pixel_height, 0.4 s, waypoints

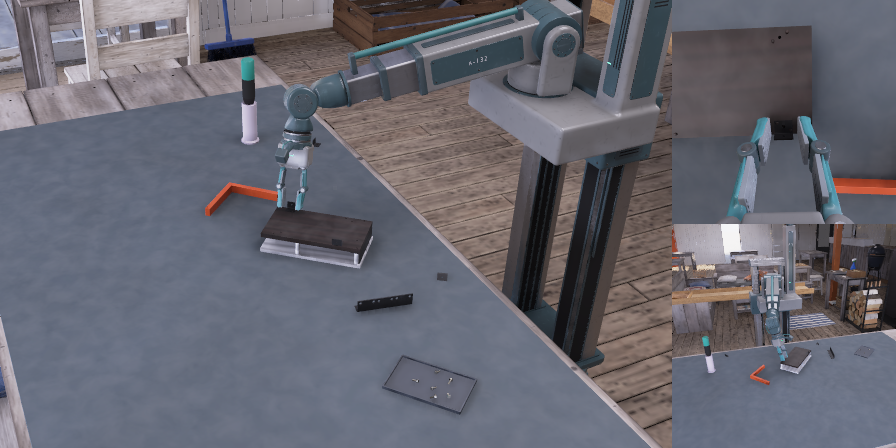R -81 1027 1712, -9 95 -30, -96 -1 26, 30. Base. Camera 1097, 1 54 84, 100 -2 0

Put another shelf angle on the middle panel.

R290198075500500500499
